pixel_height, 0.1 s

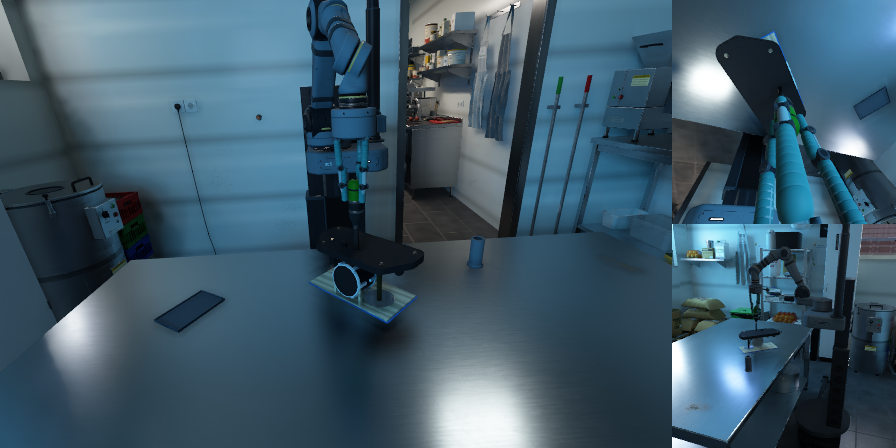R 36 228 753, 0 100 0, -43 0 -91, 35. Base. Camera 512, -2 37 93, 100 5 0

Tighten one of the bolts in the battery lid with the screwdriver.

R353195281501500500465 B500500500
